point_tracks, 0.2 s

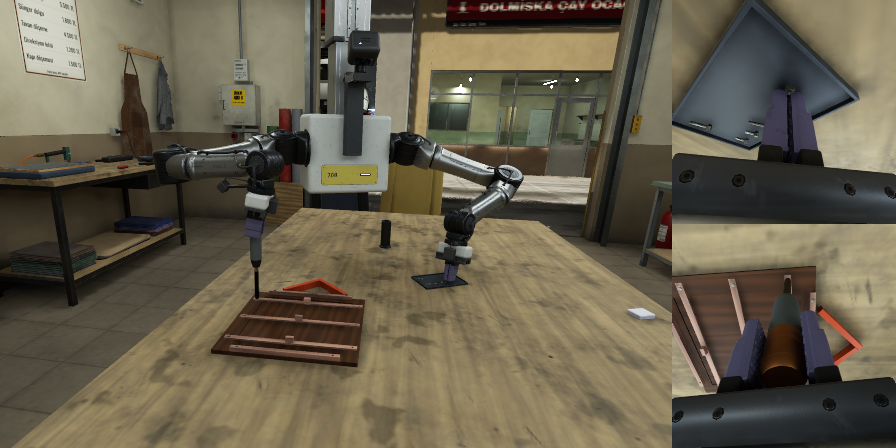R -210 17 994, -21 94 27, 1 -27 96, 30. L 359 166 1214, -15 99 8, 77 17 -61, 2. Base. Camera 1235, 2 -97 -25
0: (260.8, 184.5, 0.962)
1: (251.4, 232.4, 0.970)
2: (255.6, 226.9, 1.018)
10: (455.5, 238.3, 1.204)
11: (452.1, 276.5, 1.207)
12: (445.6, 274.8, 1.221)
base: (0.000, 0.000, 0.000)

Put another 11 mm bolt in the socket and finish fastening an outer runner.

0: (244.4, 185.4, 0.941)
1: (243.2, 232.5, 0.972)
2: (245.0, 229.7, 0.991)
10: (455.4, 238.5, 1.205)
11: (451.8, 276.7, 1.209)
12: (445.7, 275.1, 1.221)
